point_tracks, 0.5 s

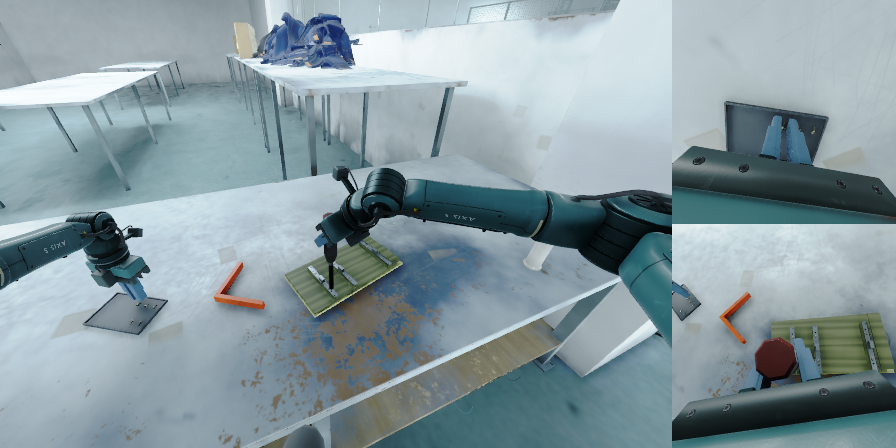R -21 30 559, -45 37 81, 71 -41 58, 30. L -497 177 636, 0 82 57, 97 13 -19, 9. Base. Camera 1299, 0 -82 -57
0: (353.4, 215.1, 0.462)
1: (317.2, 241.6, 0.545)
2: (333.6, 231.7, 0.574)
10: (112.5, 258.3, 0.567)
11: (141.3, 294.8, 0.633)
12: (131.7, 292.7, 0.638)
base: (0.000, 0.000, 0.000)

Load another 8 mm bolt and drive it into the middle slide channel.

0: (353.3, 217.8, 0.463)
1: (322.1, 240.8, 0.555)
2: (329.0, 236.6, 0.567)
10: (114.4, 262.3, 0.571)
11: (142.9, 298.2, 0.637)
12: (133.2, 296.0, 0.643)
